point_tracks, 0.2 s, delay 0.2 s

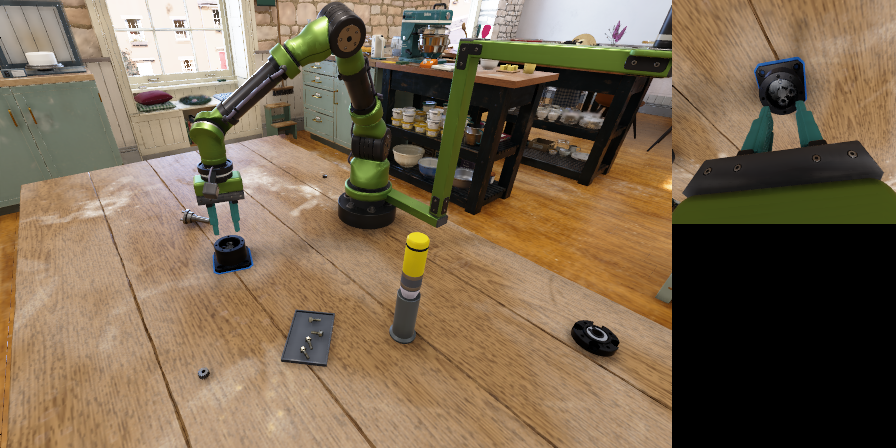R -251 5 764, -2 85 52, -93 17 -31, 34. Camera 494, 1 -85 -52
0: (216.4, 176.7, 0.701)
1: (237.3, 223.2, 0.772)
2: (212.8, 227.4, 0.755)

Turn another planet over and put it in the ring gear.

0: (207.8, 184.0, 0.627)
1: (229.4, 231.6, 0.708)
2: (205.0, 241.2, 0.676)
